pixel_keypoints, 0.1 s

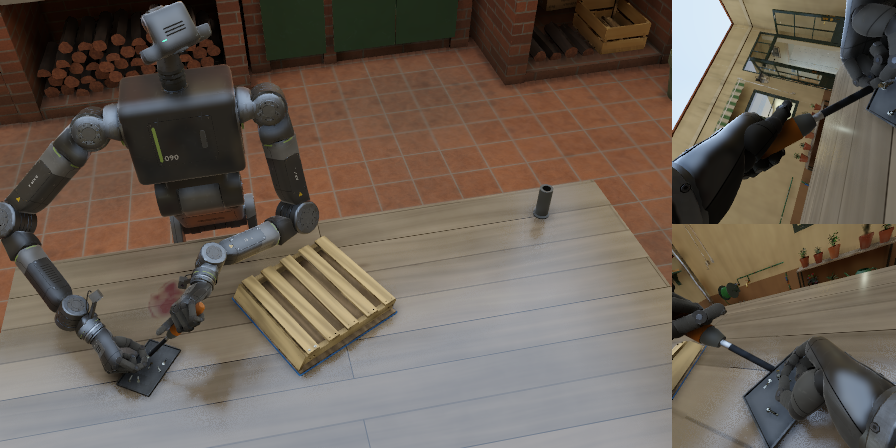R -470 340 1700, 83 30 47, 17 67 -73, 0, tips 17 41 106, 19 53 108, 7 45 63, -10 43 56, -22 42 51. L -339 276 1607, 28 93 -24, 60 3 80, 0, tips 65 -96 78, 21 -31 76, 6 -28 63, -11 -27 59, -28 -41 71. Base. Camera 1415, -4 -73 -68

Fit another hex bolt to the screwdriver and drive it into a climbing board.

R265685499313696499312705499t501505497i501495497m500500500r500500500l500500500 L346599499360670500354672500t499501502i501500496m500497496r500498496l500499499
